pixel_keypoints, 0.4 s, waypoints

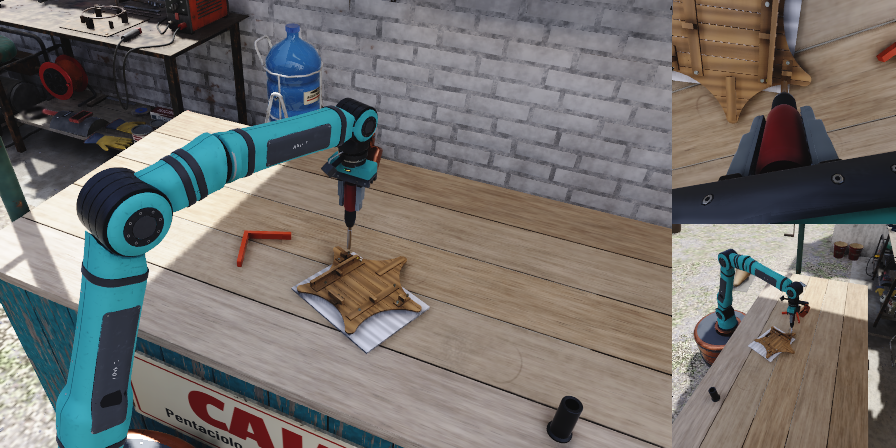R 36 -53 1354, -2 80 60, -88 -30 37, 34. Base. Camera 1732, 2 -79 -61

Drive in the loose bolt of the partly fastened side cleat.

R515406503521472504506465502 B500500500
